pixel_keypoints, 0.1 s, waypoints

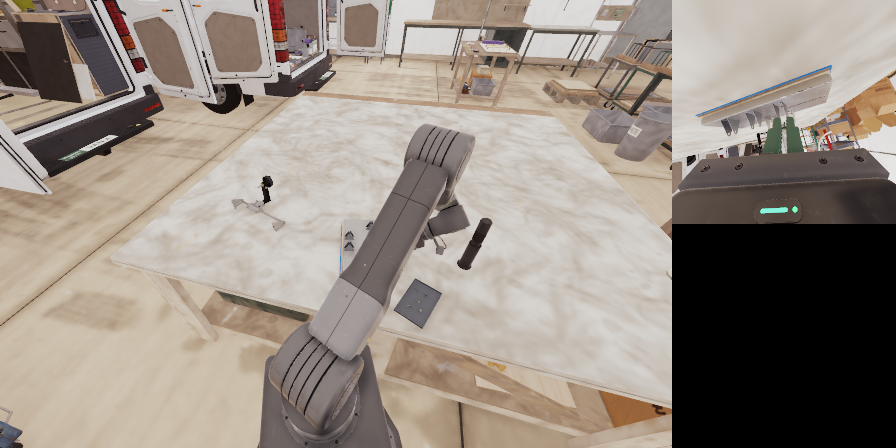R 186 67 896, -80 35 49, -27 53 -81, 6. Base. Camera 736, 0 -73 -68

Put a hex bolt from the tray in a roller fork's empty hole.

R581505516550520515550530507 B500500500
